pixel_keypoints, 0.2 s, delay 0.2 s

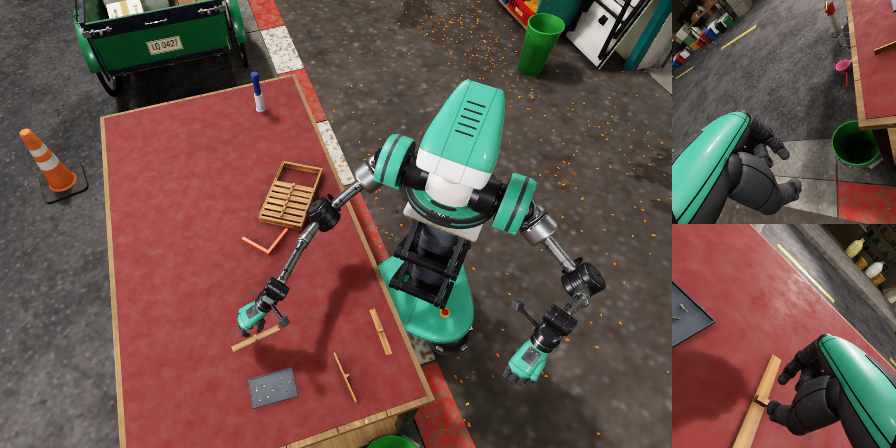R -279 364 1595, -4 59 81, -89 34 -29, 11, tips 15 28 125, 16 65 126, 6 43 74, -10 40 66, -21 39 59. L 481 406 1308, 1 56 83, 67 -62 41, 14, tips 15 -26 124, 15 -67 126, 6 -43 75, -10 -40 66, -21 -39 59. Base. Camera 1579, -2 -56 -83

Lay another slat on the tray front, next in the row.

R415644518421664516416667518t500500500i500500500m500500500r500500500l500500499 L686696500t500500500i500500499m500500500r500500499l500500500 B500500500
